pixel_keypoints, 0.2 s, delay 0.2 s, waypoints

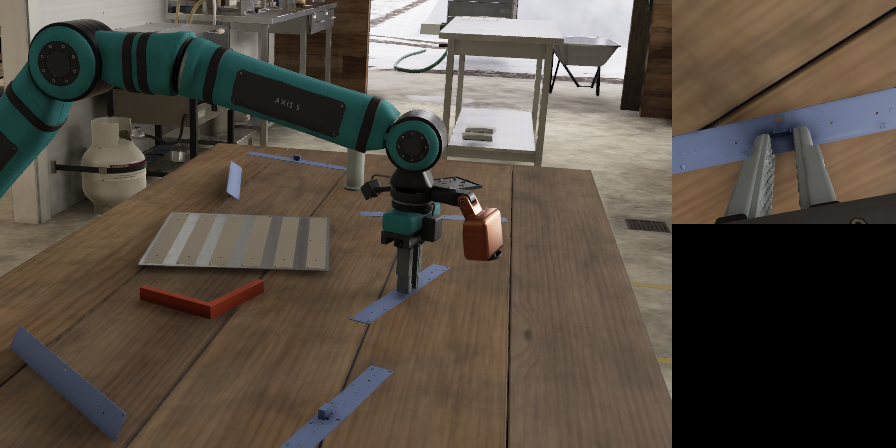R 111 90 1408, -4 96 29, 50 -23 83, 17. Base. Camera 502, 3 -96 -29

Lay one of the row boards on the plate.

R576455497568568502574563492
